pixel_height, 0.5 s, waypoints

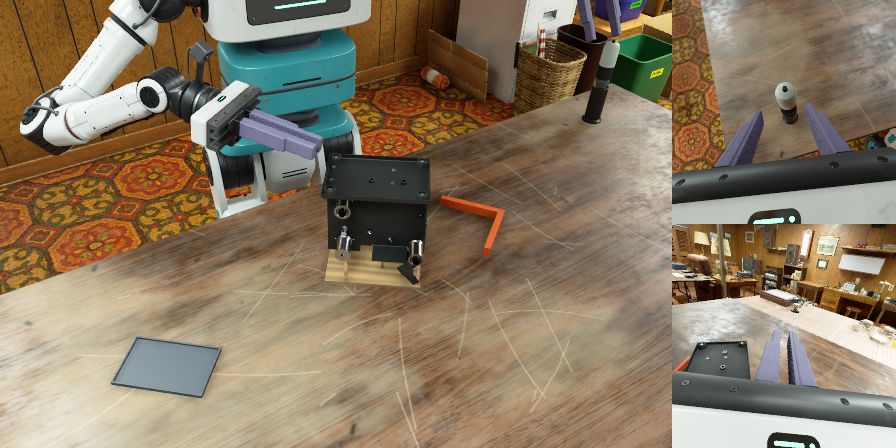R -41 483 786, 90 16 -40, -40 0 -92, 12. L 645 587 1465, 21 82 -54, -93 0 -37, 66. Base. Camera 798, 0 63 78, 100 1 0

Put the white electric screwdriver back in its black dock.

done
